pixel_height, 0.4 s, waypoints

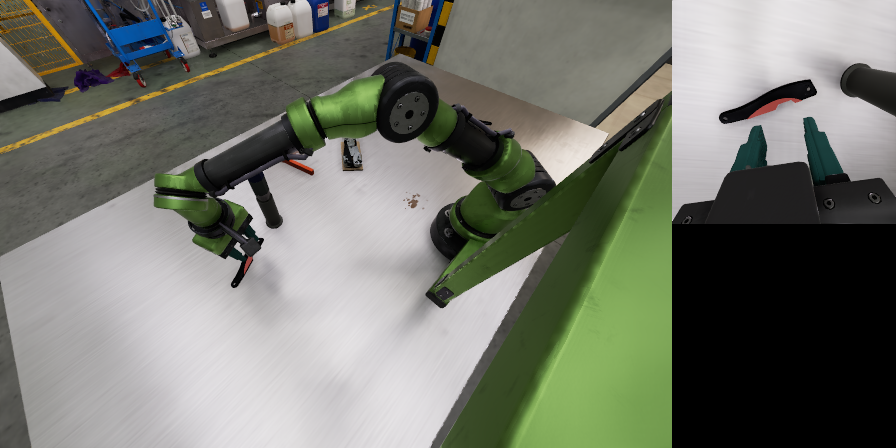R -207 457 230, 3 99 12, 41 -12 90, 42. Camera 532, 0 84 54, 100 0 0

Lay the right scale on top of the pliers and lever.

R243243073507444488492
